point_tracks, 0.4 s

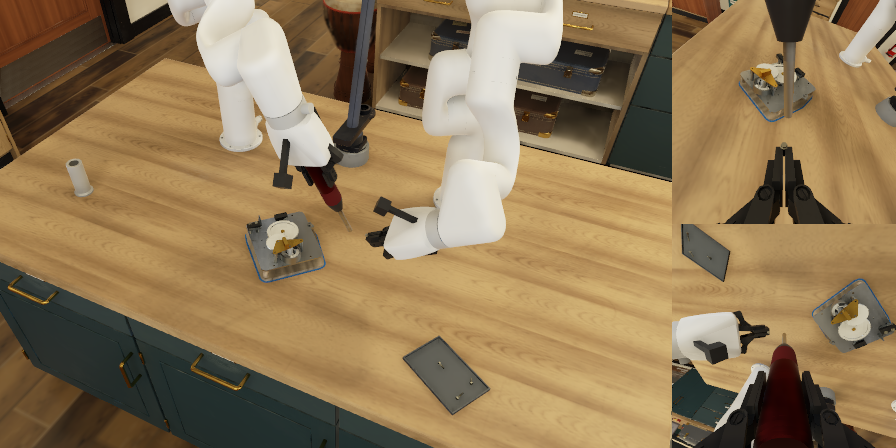R -32 -97 1105, 33 60 72, -88 -9 48, 36. L 90 31 1220, -70 14 71, 34 -80 50, 2. Camera 1739, 0 -74 -68
0: (294.0, 126.3, 1.018)
1: (330.9, 172.7, 1.091)
2: (305.6, 171.3, 1.118)
10: (423.7, 230.7, 1.136)
11: (379.5, 233.7, 1.226)
12: (376.3, 242.1, 1.215)

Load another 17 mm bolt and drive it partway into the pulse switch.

0: (293.7, 125.8, 1.017)
1: (327.2, 171.9, 1.094)
2: (308.9, 171.0, 1.113)
10: (409.5, 232.4, 1.160)
11: (367.1, 235.3, 1.250)
12: (364.0, 242.8, 1.240)
